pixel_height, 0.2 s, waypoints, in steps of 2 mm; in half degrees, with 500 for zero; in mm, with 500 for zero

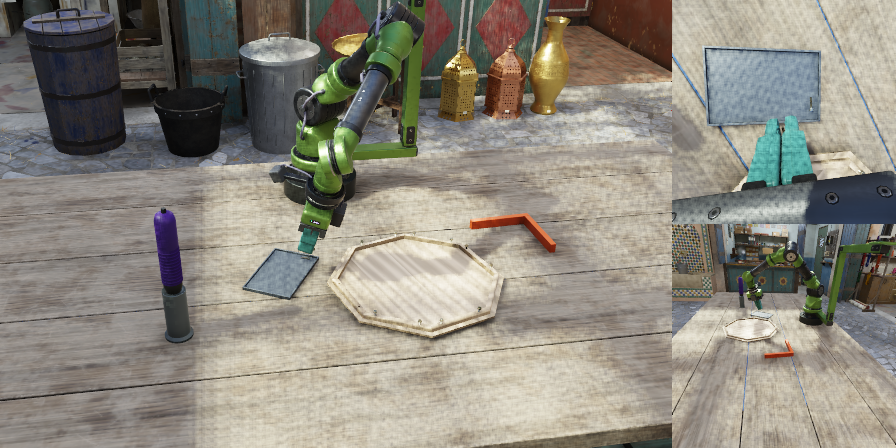R -49 692 1132, -24 93 27, 17 -24 96, 6. Camera 1527, 0 50 87, 100 -1 0

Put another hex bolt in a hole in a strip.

R313248418499495482495
